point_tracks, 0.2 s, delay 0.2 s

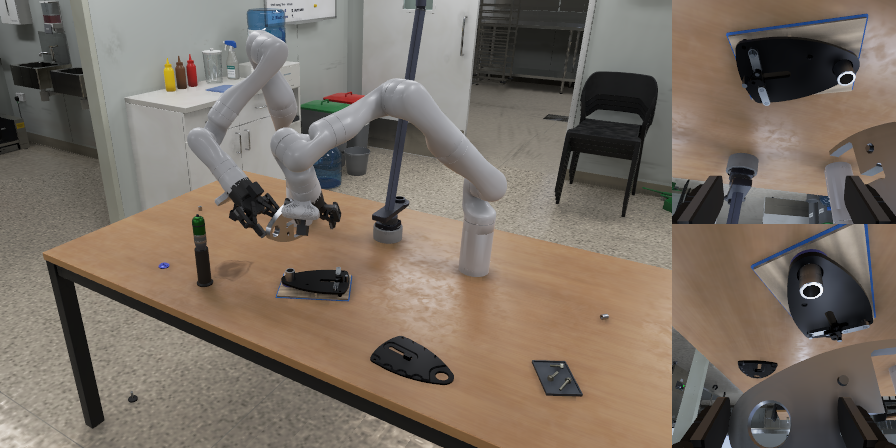R -184 7 1554, 63 78 -9, 54 -35 77, 72. L -53 -4 1470, 13 50 85, -98 -9 20, 80. Camera 844, 0 -91 -42
0: (242.5, 192.3, 1.564)
1: (258.2, 231.4, 1.518)
2: (279.0, 219.8, 1.589)
10: (306.8, 196.5, 1.368)
11: (296.5, 219.7, 1.480)
12: (333.4, 222.9, 1.460)

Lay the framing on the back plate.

0: (242.2, 191.9, 1.564)
1: (258.7, 230.7, 1.520)
2: (278.2, 219.8, 1.587)
10: (313.7, 205.2, 1.377)
11: (289.6, 227.9, 1.473)
12: (326.6, 224.2, 1.495)
